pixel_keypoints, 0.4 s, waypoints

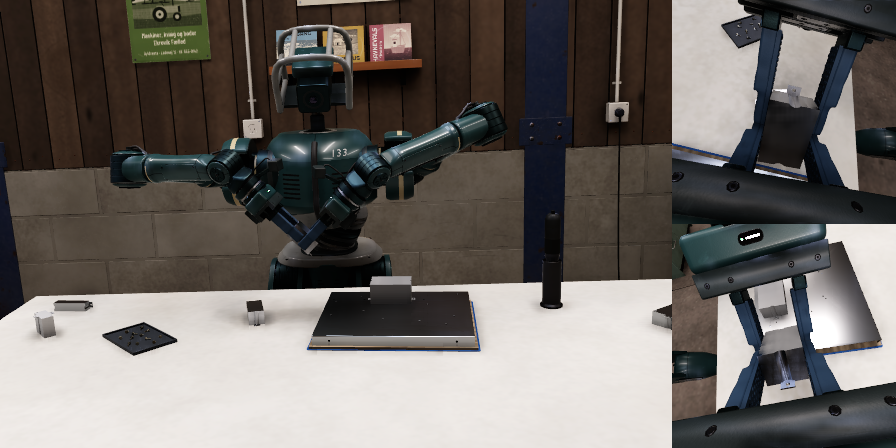R -81 18 1484, 74 67 9, -8 22 -97, 40. L -64 36 1486, -67 71 21, 8 -21 97, 40. Base. Camera 1279, -5 -98 -21

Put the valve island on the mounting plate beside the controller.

R420455500463506504460517496 L507464500471520496468527504 B500500500
